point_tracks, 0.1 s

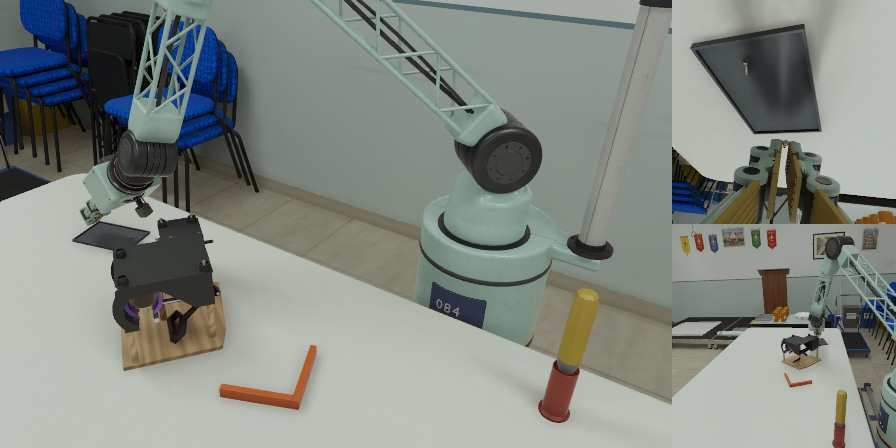R -566 -22 1308, -62 33 71, -61 37 -70, 6. Base. Camera 1461, 2 -87 -49
0: (108.6, 195.0, 1.223)
1: (96.6, 211.7, 1.318)
2: (86.2, 215.7, 1.299)
base: (0.000, 0.000, 0.000)

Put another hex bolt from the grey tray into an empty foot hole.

0: (103.7, 173.6, 1.192)
1: (93.0, 193.2, 1.287)
2: (81.8, 196.2, 1.269)
